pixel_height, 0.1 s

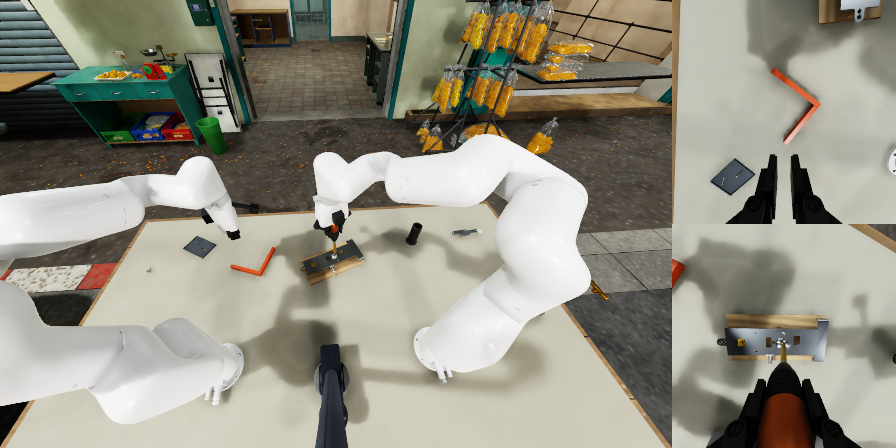R -8 595 492, 4 100 2, 89 -5 45, 36. L -355 607 486, 0 100 0, 36 0 -93, 13. Camera 805, 0 76 65, 100 0 0

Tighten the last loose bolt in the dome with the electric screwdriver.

R329226205502500497484 L233231198
